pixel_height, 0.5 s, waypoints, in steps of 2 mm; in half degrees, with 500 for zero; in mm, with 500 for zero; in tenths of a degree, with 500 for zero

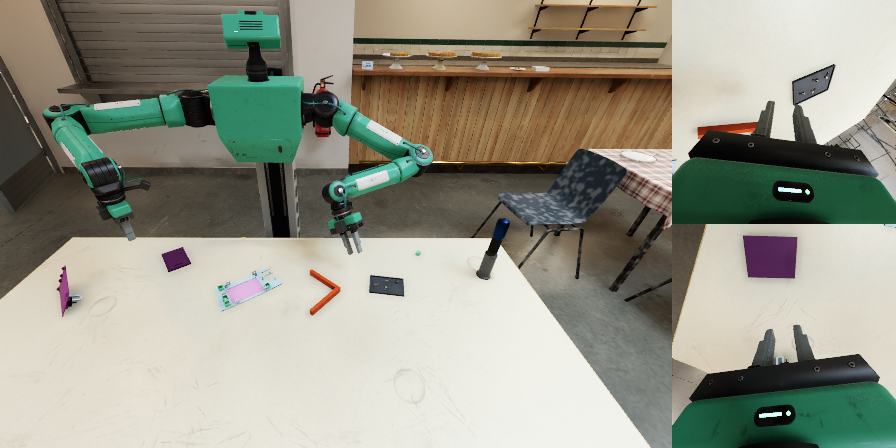R -638 571 769, 0 100 0, 74 0 -67, 28. L 73 663 816, 34 84 -43, 78 -51 -36, 28. Base. Camera 1510, 1 56 83, 100 -1 0

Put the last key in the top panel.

R128233470 L386243420477444527500 B500500500
